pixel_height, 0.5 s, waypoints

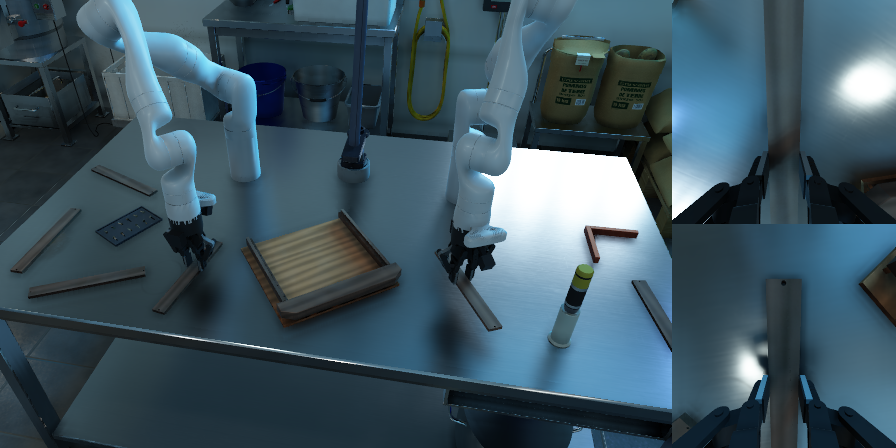R -351 886 1001, 0 100 0, 94 0 -35, 30. L 285 846 911, 0 100 -1, -96 0 -28, 30. Camera 914, 0 61 79, 100 0 0

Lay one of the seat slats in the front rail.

R193259028500500500490 L434260101496460498490
